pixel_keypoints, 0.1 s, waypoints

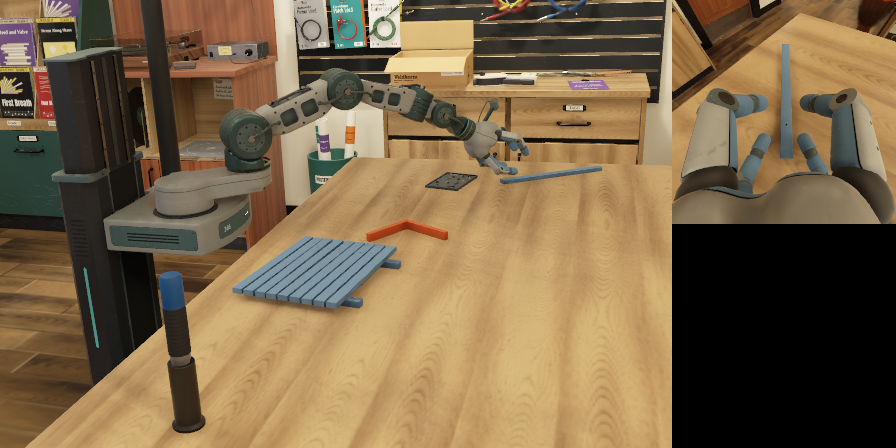R 488 -182 2225, 82 42 39, -15 82 -56, 63, tips 0 -41 158, 41 0 158, 0 41 158, -41 0 158. Base. Camera 1400, -5 -94 -32

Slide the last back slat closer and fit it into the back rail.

R645372501678382502677421500t500500500i500500500m500499500r500500500 B500500500
